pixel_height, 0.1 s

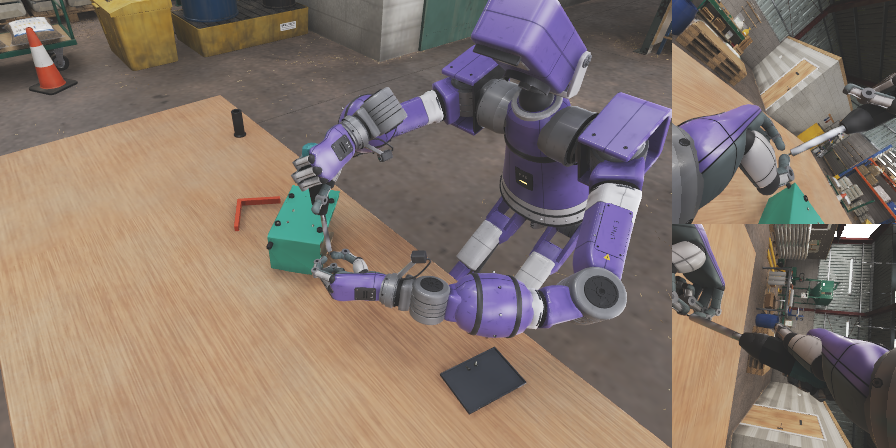R -89 477 679, -85 51 8, -17 -13 -98, 0, tips 65 96 79, 21 32 79, 5 30 72, -11 24 54. L -22 627 638, -52 5 85, 85 0 52, 1, tips 18 -35 106, 18 -59 108, 6 -43 71, -10 -41 62. Base. Camera 845, 0 65 76, 100 0 0

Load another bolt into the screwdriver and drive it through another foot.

R288177378499500500500t500499501i501500494m500501493r500503497 L326255218500500500501t500500500i500500500m499500502r500501503
